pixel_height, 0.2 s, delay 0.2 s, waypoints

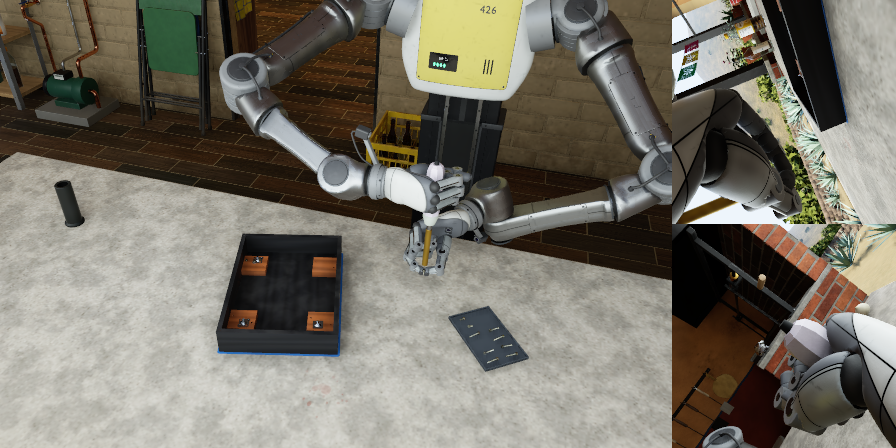R 237 527 866, 95 -4 31, 31 -3 -95, 0, tips 23 65 114, 22 44 70, 5 44 69, -10 40 65. L 173 732 837, -26 29 -92, 97 3 -26, 0, tips 19 -45 122, 20 -56 123, 7 -48 70, -11 -45 62. Base. Camera 863, 0 59 81, 100 0 0

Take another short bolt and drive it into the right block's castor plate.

R468174337500500501500t501504497i500507493m500507495r499507493 L423272131500500500501t499497499i501504498m500500500r500500500 B500501500
